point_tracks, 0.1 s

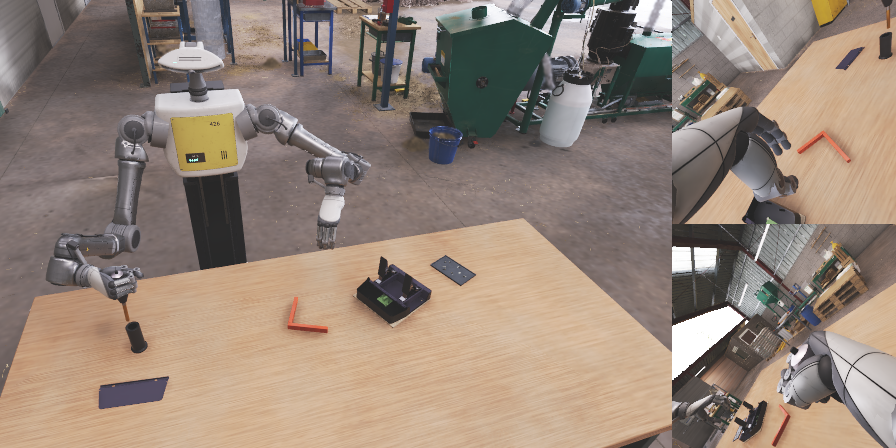R -539 140 1237, 90 -19 40, 43 54 -72, 0, tips 22 62 116, 22 38 77, 6 36 75, -10 34 71. L -35 51 1423, -4 81 58, 15 -57 81, 40, tips 14 -22 134, 25 -78 135, 7 -78 135, -12 -80 131. Base. Camera 1892, 4 -81 -58
0: (96.0, 283.0, 1.189)
1: (143.1, 270.6, 1.244)
2: (143.9, 275.0, 1.230)
3: (0.022, 0.062, 0.116)
4: (0.022, 0.038, 0.077)
5: (0.006, 0.036, 0.075)
6: (-0.010, 0.034, 0.071)
10: (325.0, 207.9, 1.353)
11: (325.7, 233.3, 1.447)
12: (322.4, 244.4, 1.399)
13: (0.014, -0.022, 0.134)
14: (0.025, -0.078, 0.135)
15: (0.007, -0.078, 0.135)
16: (-0.012, -0.080, 0.131)
base: (0.000, 0.000, 0.000)

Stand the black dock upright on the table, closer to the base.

0: (95.0, 280.7, 1.184)
1: (142.4, 268.4, 1.240)
2: (143.2, 272.9, 1.225)
3: (0.023, 0.069, 0.112)
4: (0.022, 0.047, 0.062)
5: (0.006, 0.046, 0.061)
6: (-0.009, 0.043, 0.054)
10: (324.9, 207.8, 1.353)
11: (325.7, 233.2, 1.447)
12: (322.4, 244.4, 1.398)
